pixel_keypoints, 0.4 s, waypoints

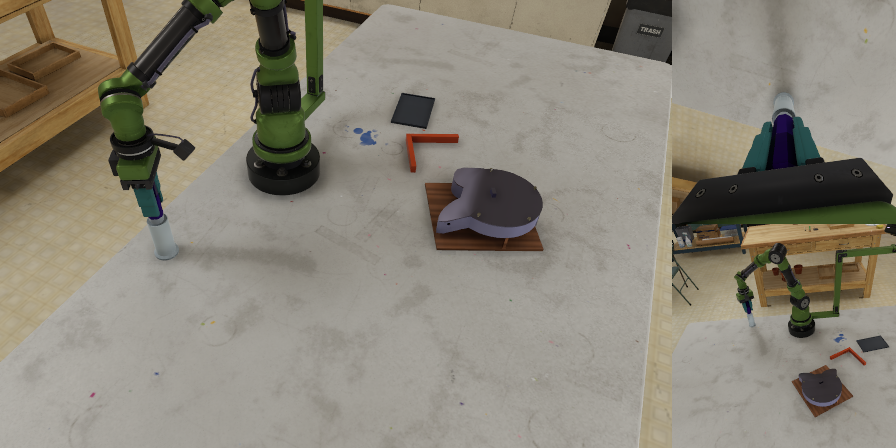R -340 -38 998, -1 72 70, 6 70 -71, 28. Camera 811, 1 -71 -70

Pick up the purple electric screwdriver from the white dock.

R295363472313440465311451484
